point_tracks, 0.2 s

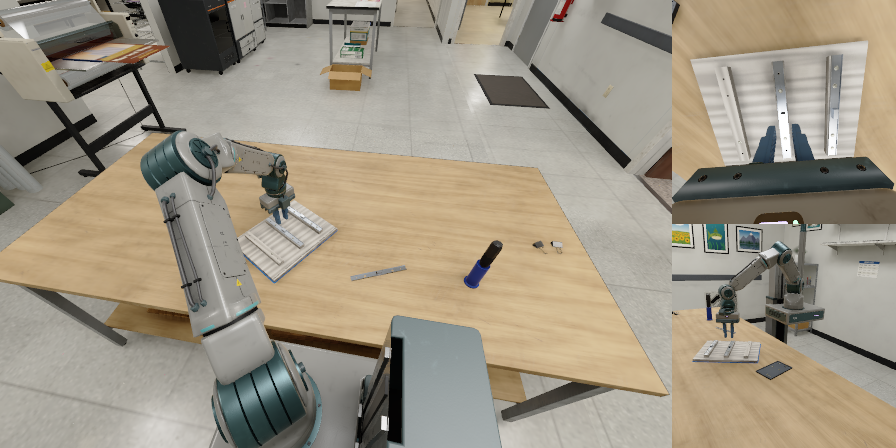R -193 -21 960, -1 69 72, 67 -53 51, 22. Base. Head -80 47. Camera 784, 0 -68 -73
0: (275.5, 190.9, 0.873)
1: (276.1, 220.2, 0.949)
2: (285.3, 214.0, 0.971)
base: (0.000, 0.000, 0.000)
head: (-1.395, 0.816)

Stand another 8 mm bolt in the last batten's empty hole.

0: (272.3, 191.6, 0.871)
1: (273.6, 221.0, 0.947)
2: (282.6, 214.6, 0.969)
